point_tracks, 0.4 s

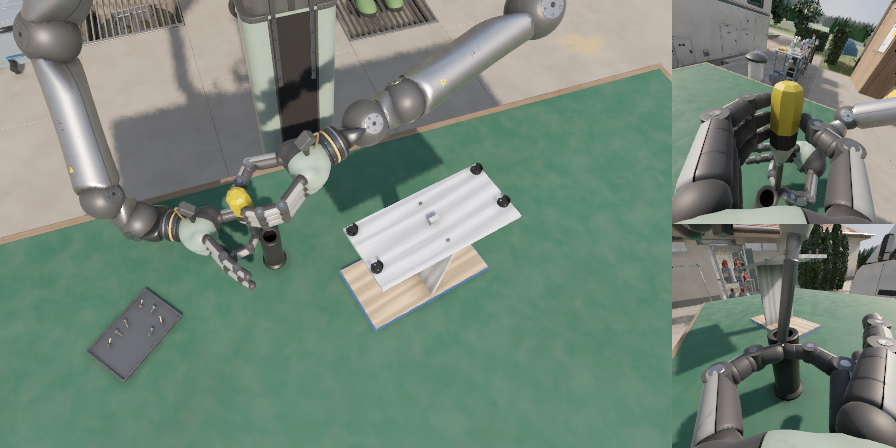R -142 24 880, 99 13 -7, -14 87 -48, 0, tips 0 -9 128, 23 89 140, 0 4 130, -23 88 140. L -140 -32 732, -80 57 -18, -60 -76 25, 27, tips 0 24 144, 23 -20 146, 0 -20 146, -23 -21 147. Base. Camera 1634, 2 -49 -87
0: (196.3, 227.6, 0.889)
1: (260.0, 231.0, 0.885)
2: (257.6, 240.5, 0.876)
3: (0.000, -0.009, 0.128)
4: (0.023, 0.089, 0.140)
5: (0.000, 0.004, 0.130)
6: (-0.023, 0.088, 0.140)
10: (307.7, 159.8, 0.754)
11: (236.5, 190.9, 0.738)
12: (253.1, 213.6, 0.727)
13: (0.000, 0.024, 0.144)
14: (0.023, -0.020, 0.146)
15: (0.000, -0.020, 0.146)
16: (-0.023, -0.021, 0.147)
base: (0.000, 0.000, 0.000)

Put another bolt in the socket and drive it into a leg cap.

0: (197.4, 227.8, 0.889)
1: (261.1, 231.2, 0.885)
2: (258.8, 240.6, 0.876)
3: (0.000, -0.006, 0.125)
4: (0.023, 0.088, 0.140)
5: (0.000, 0.001, 0.129)
6: (-0.023, 0.088, 0.139)
10: (312.4, 152.2, 0.782)
11: (245.0, 181.4, 0.752)
12: (255.8, 195.4, 0.740)
13: (0.000, -0.001, 0.134)
14: (0.023, -0.008, 0.142)
15: (0.000, -0.006, 0.140)
16: (-0.023, -0.005, 0.142)
